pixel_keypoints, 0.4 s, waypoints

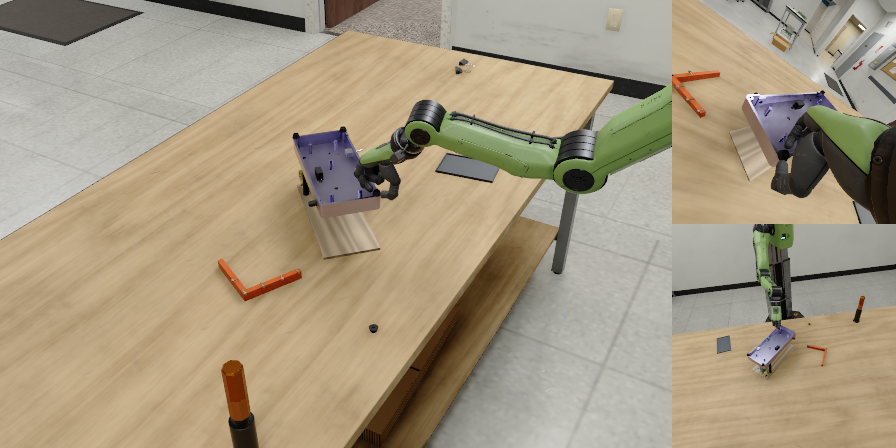R 86 -60 1455, 4 81 58, -74 -37 56, 12, tips 18 28 107, 17 65 108, 7 44 71, -10 40 64. Base. Camera 937, -4 -81 -58

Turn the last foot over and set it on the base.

R540377499547458497533449500t500500500i500500500m499500503r500500501 B500500500
